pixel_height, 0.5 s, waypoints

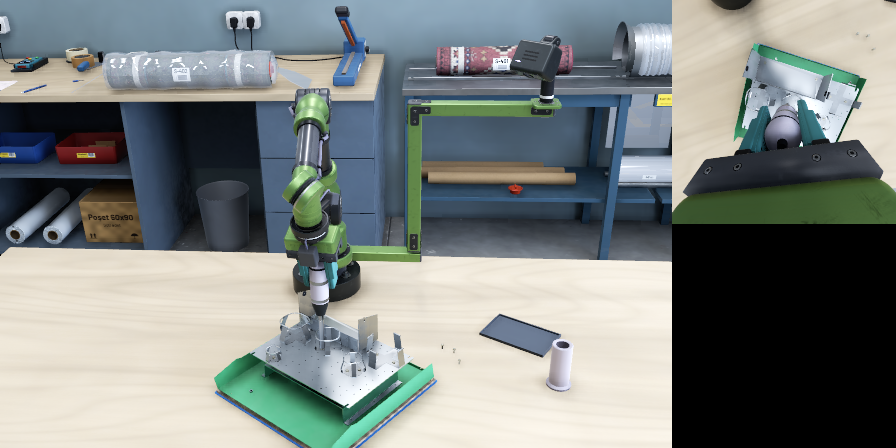R -56 678 1202, 8 95 30, 97 0 -26, 38. Camera 907, -2 42 91, 100 4 0

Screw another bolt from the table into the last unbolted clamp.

R323254282500501500490
